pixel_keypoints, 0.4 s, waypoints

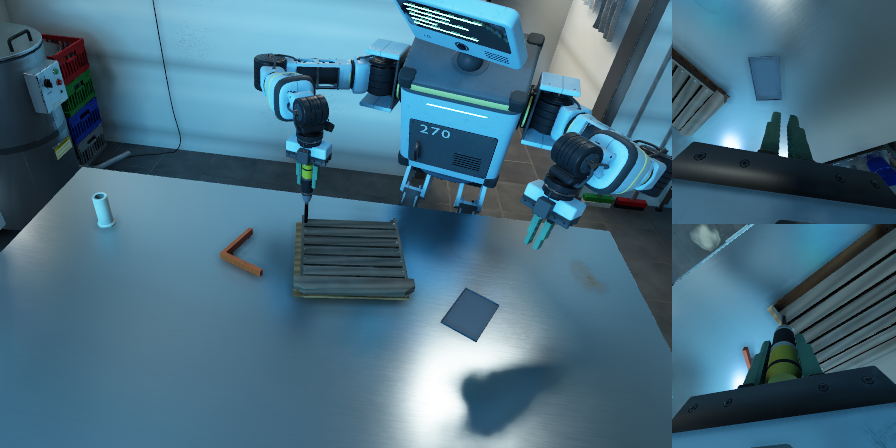R -77 -117 1349, -7 78 62, 93 27 -24, 32. L 428 37 1074, -18 82 54, 63 52 -58, 11. Base. Camera 937, 7 -78 -63

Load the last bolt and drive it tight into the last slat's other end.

R473373498465430496477434500 L719453500 B500500500
